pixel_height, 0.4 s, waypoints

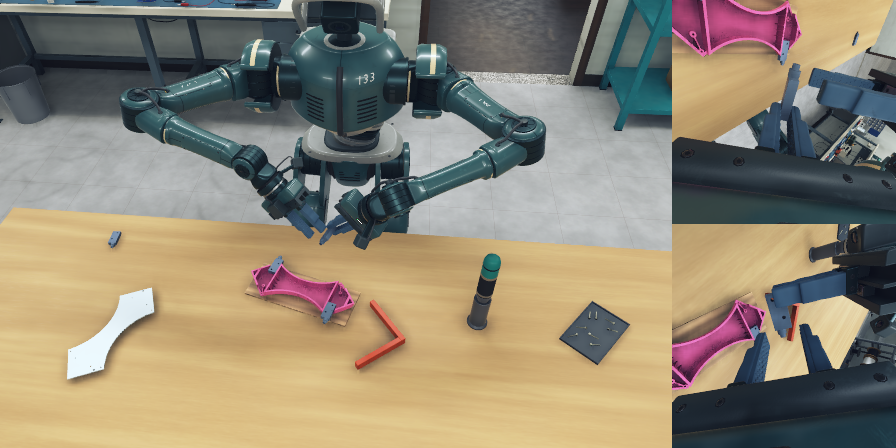R -83 908 867, 63 70 -32, 63 -71 -32, 37. L -37 925 889, -63 71 33, -63 -71 32, 10. Base. Camera 1123, -3 72 70, 100 4 0

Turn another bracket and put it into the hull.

R320235199500500500494 L334226198500500500497 B500500500
